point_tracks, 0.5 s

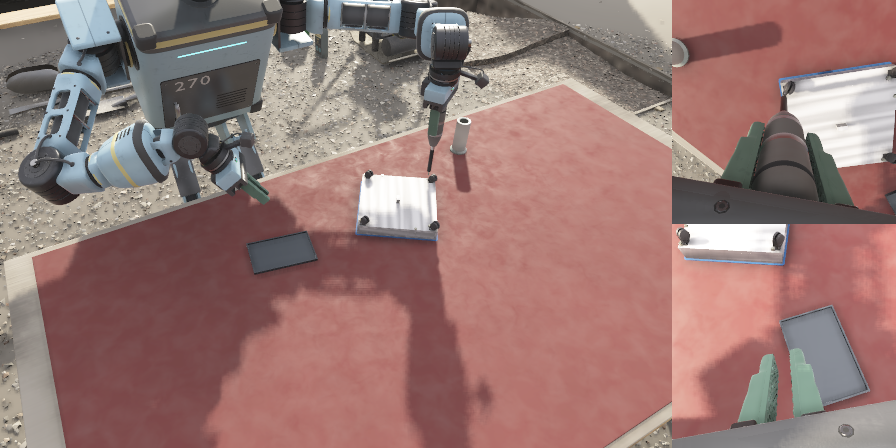R -164 -64 1181, 61 54 58, 19 62 -77, 13. L 241 -236 1272, 0 72 70, -46 62 -64, 36. Base. Camera 909, 1 -72 -70
0: (222.0, 161.8, 1.111)
1: (261.0, 190.1, 1.194)
2: (262.1, 198.6, 1.168)
10: (442.3, 79.3, 1.189)
11: (431.1, 130.6, 1.254)
12: (439.2, 118.9, 1.290)
base: (0.000, 0.000, 0.000)

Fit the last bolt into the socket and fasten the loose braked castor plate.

0: (177.6, 178.1, 1.058)
1: (210.5, 212.4, 1.149)
2: (211.0, 222.0, 1.124)
10: (442.2, 80.6, 1.191)
11: (433.6, 127.9, 1.268)
12: (436.6, 123.6, 1.281)
